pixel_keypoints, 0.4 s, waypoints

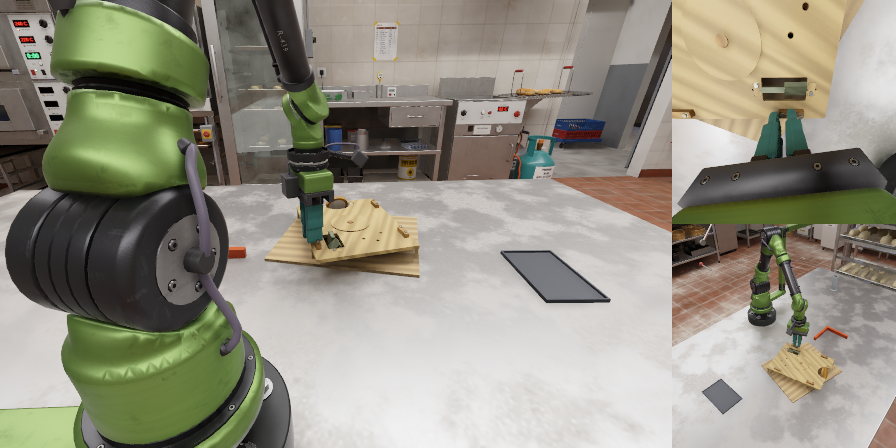R -43 16 570, 1 90 43, 42 38 -82, 11. Camera 314, -1 -90 -43

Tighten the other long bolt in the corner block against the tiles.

R472415504476505505476517501
